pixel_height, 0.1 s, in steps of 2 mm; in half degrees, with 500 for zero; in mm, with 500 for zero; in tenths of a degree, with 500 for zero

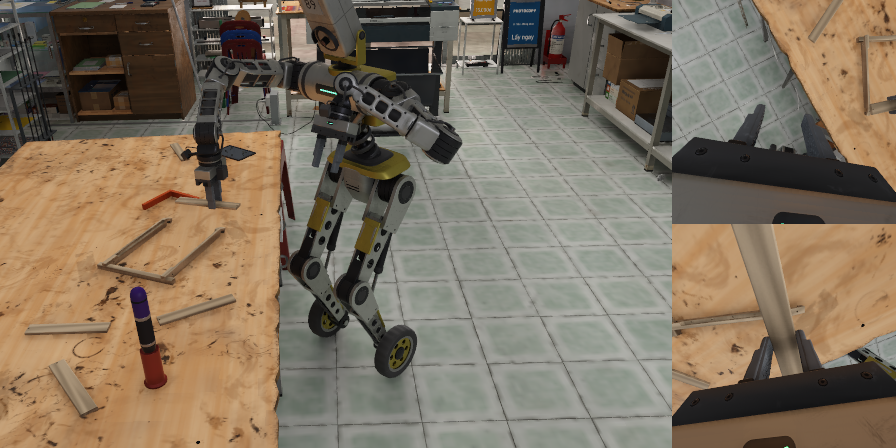R -367 783 1620, 0 100 0, 27 0 96, 33. L -40 616 1476, -27 91 -32, -78 -1 63, 52. Base. Camera 1664, -1 47 88, 100 2 0

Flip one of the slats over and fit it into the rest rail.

R202208428500507500467 L324164524 B500500500
